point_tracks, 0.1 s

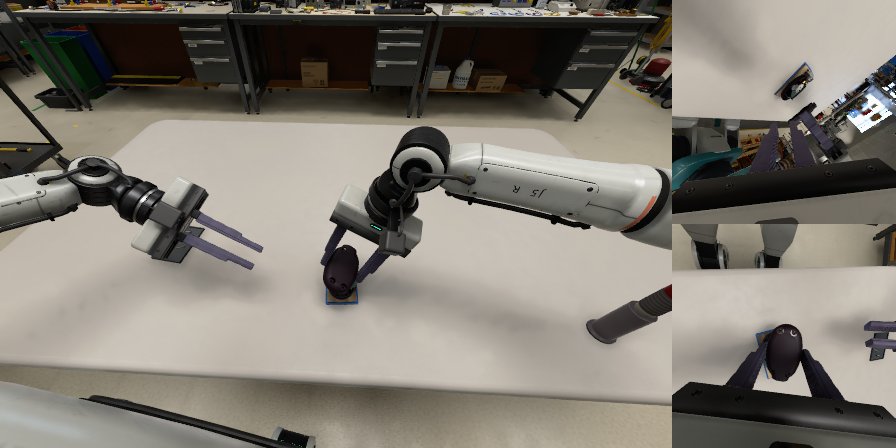R 15 81 488, -33 61 72, -89 -45 -3, 64. L -152 57 459, 84 48 25, 43 -87 23, 22. Base. Head 12 47. Camera 523, 0 -68 -73
0: (369.5, 228.0, 0.401)
1: (362.4, 274.8, 0.489)
2: (323.3, 255.3, 0.487)
10: (184.7, 222.9, 0.429)
11: (256.3, 244.4, 0.464)
12: (244.7, 265.2, 0.454)
base: (0.000, 0.000, 0.000)
head: (0.206, 0.824)

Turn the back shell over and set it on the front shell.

0: (354.8, 223.5, 0.416)
1: (360.1, 268.2, 0.503)
2: (324.1, 257.9, 0.506)
10: (179.0, 218.0, 0.435)
11: (248.7, 243.0, 0.473)
12: (236.2, 261.9, 0.472)
